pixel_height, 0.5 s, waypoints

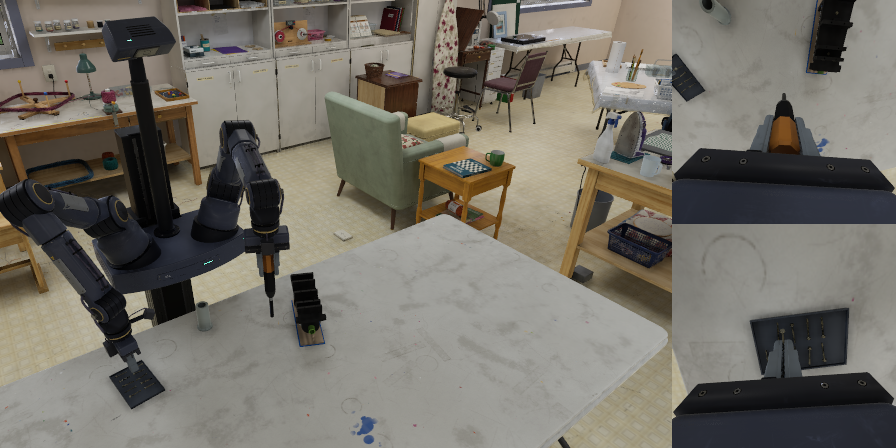R -556 1040 1011, 9 100 3, 65 -4 -76, 2. L -168 753 1072, 0 100 1, 98 0 19, 28. Base. Camera 1081, 1 50 87, 100 -1 0

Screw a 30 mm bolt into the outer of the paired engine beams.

R148379069508512469498 L269272318500500500472 B500500500
